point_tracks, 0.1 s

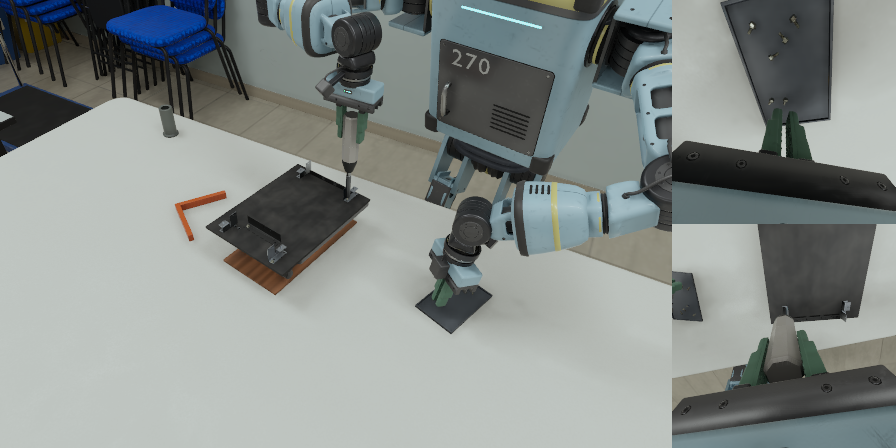R 31 -190 1030, -3 74 67, -87 -34 34, 33. L 216 154 1019, -16 76 62, 32 64 -70, 7. Base. Camera 826, 3 -74 -67
0: (353.0, 79.3, 0.950)
1: (361.3, 136.4, 1.021)
2: (338.9, 129.3, 1.039)
10: (457.4, 255.1, 0.944)
11: (442.0, 301.6, 1.009)
12: (435.9, 291.9, 1.028)
base: (0.000, 0.000, 0.000)

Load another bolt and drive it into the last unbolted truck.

0: (352.5, 79.4, 0.950)
1: (353.8, 134.4, 1.026)
2: (345.0, 131.6, 1.034)
10: (456.0, 257.9, 0.951)
11: (441.8, 304.5, 1.016)
12: (434.5, 294.6, 1.035)
